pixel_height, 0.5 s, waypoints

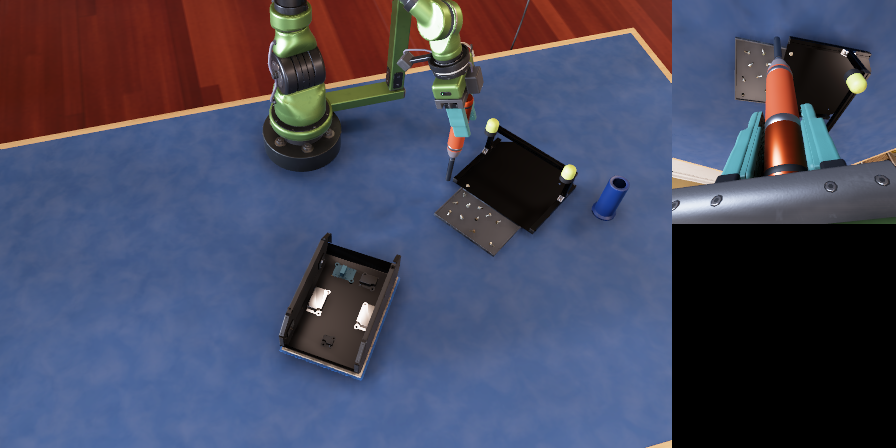R 237 883 843, 32 94 -13, 35 1 94, 35. Camera 1086, 0 82 57, 100 0 0

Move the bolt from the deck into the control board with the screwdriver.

R481124193500500500466
